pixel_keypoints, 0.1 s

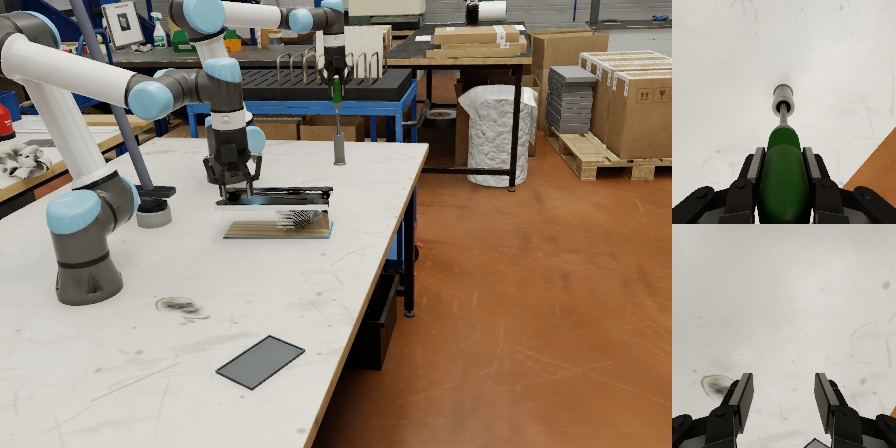R -233 -81 1502, 5 92 38, 100 -5 0, 50. L 2 -478 2274, 5 93 37, 96 -15 24, 30. Camera 703, -4 -92 -38

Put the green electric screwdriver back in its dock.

R395373500 L498262506502313504497314508
